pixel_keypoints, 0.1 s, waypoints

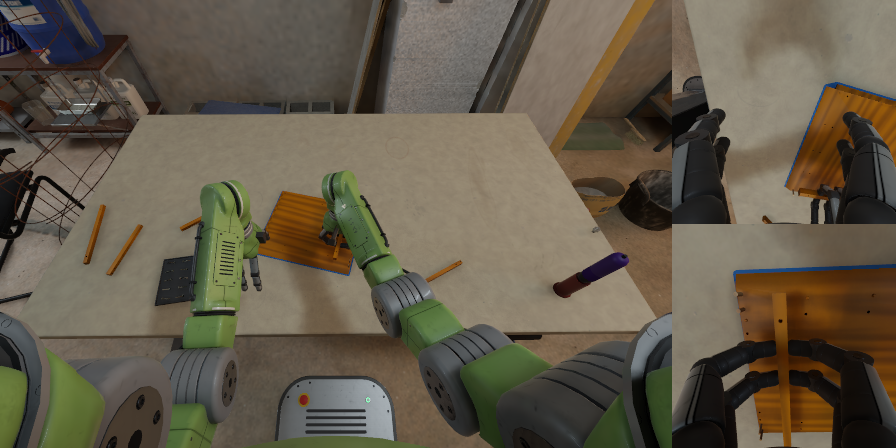R 11 56 886, 0 57 82, -97 -21 14, 6, tips 18 -12 129, 18 10 130, -18 10 130, -18 -11 130. L -215 98 752, 0 56 83, 0 -83 56, 126, tips 18 74 147, 18 -74 147, -18 -74 147, -18 74 147. Base. Head 0 56. Camera 1559, 0 -56 -83

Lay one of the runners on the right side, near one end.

R503493501505526503500524501t500505498i500491495m500490495r500511495 L408517502424518501415591500i500500500m500500500r500500500 B500501500 E500502
